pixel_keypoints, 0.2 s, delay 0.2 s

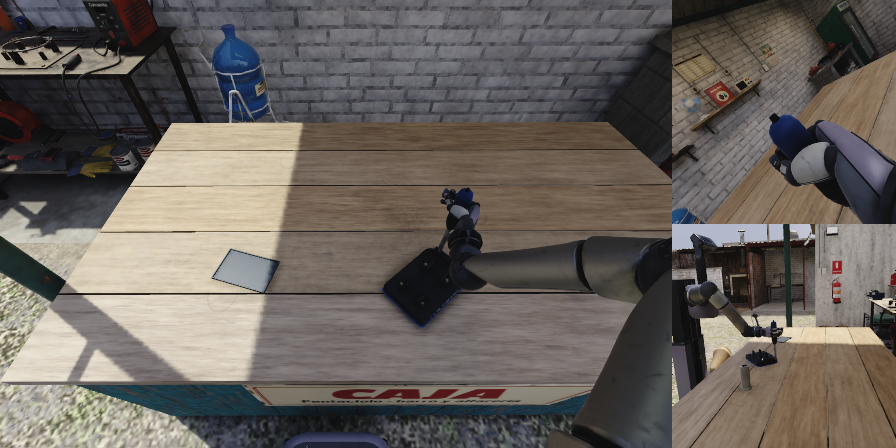R 257 -70 672, -47 -69 56, 88 -34 33, 0, tips 12 40 101, 17 39 104, 4 39 102, -10 35 97. Base. Head 0 50. Camera 662, 0 -64 -77

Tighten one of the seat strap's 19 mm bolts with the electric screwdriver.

R648507498606455499612451499t511523487i498475483m500496497r500499500 B500500500
